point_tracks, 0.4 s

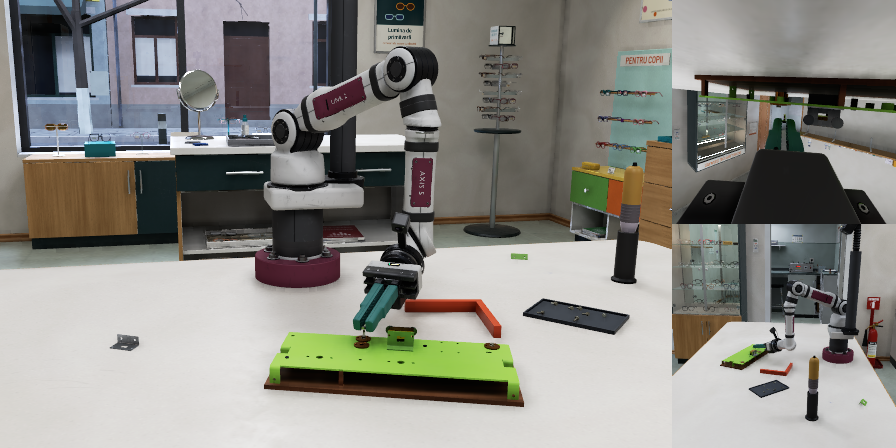R 41 133 946, -38 42 -82, 92 8 -39, 6. Camera 385, 1 -98 -20
0: (392.2, 277.8, 1.045)
1: (356.0, 319.2, 0.951)
2: (373.9, 321.6, 0.941)

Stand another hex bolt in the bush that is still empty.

0: (391.0, 282.1, 1.047)
1: (356.6, 324.4, 0.953)
2: (370.2, 326.4, 0.945)
